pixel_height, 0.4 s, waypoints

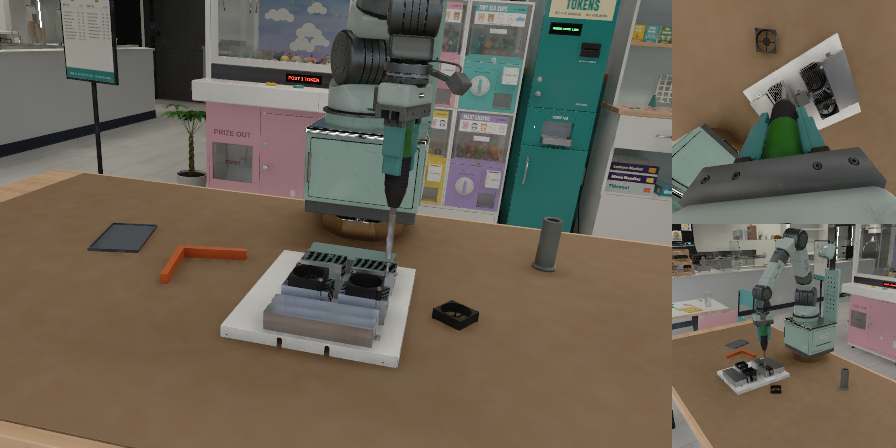R 110 185 828, 0 100 0, -52 0 -85, 37. Camera 428, 2 33 94, 100 -7 0

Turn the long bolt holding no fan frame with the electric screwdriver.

R397169234500500500463
